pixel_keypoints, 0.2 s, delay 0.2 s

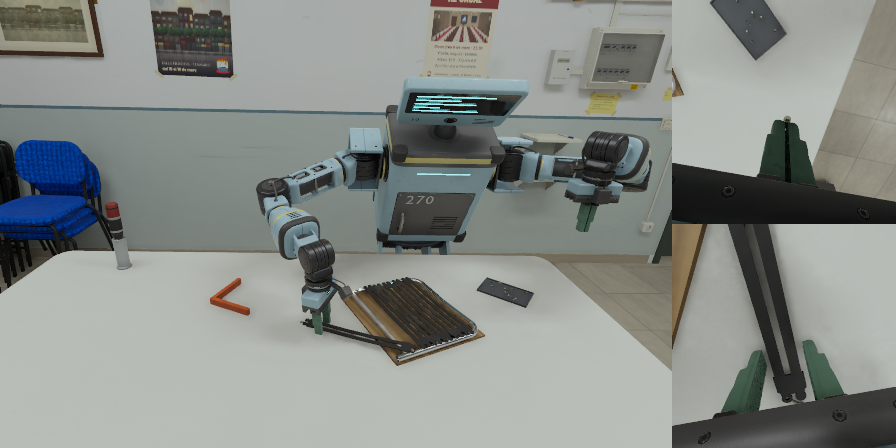R -35 265 1027, 6 91 42, -41 41 -82, 38. L 645 7 1011, -2 92 38, 100 1 3, 2. Base. Camera 654, 2 -92 -38

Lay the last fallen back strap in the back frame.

R482591500489638497482657503 L757436500747502500742502500 B500500500
